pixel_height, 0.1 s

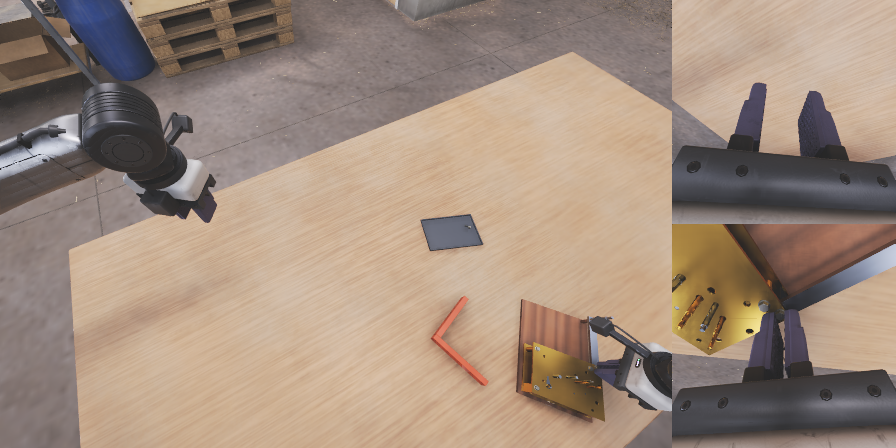R 553 607 -19, 1 100 -2, 66 0 75, 6. L -240 387 236, 0 100 0, 99 1 -16, 32. Base. Head 2 62. Camera 661, 0 88 47, 100 0 0

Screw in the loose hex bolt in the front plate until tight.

R602373038498501498494 L194207275500500500500 B500500500 E499500
